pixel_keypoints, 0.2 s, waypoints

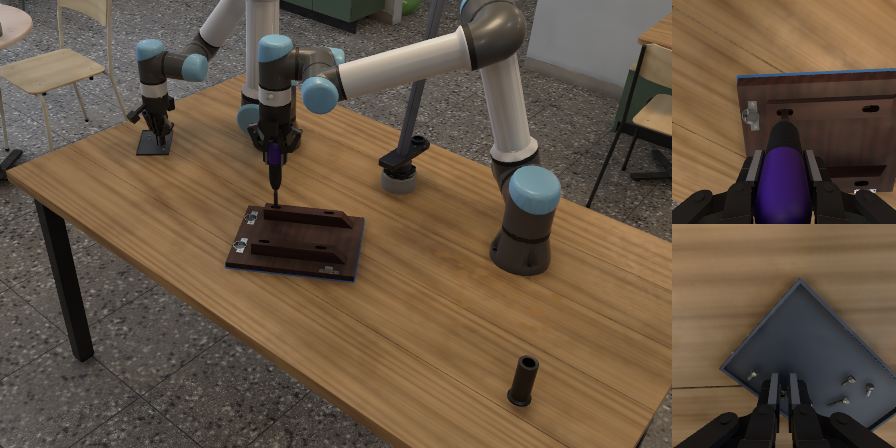R -527 -259 2153, -4 81 59, -74 -42 52, 6. L -150 -168 1765, -5 81 58, 98 14 -12, 31. Camera 1866, 4 -81 -59

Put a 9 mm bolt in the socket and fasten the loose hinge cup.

R317317499323372500320370498 L439331500447399500431395500
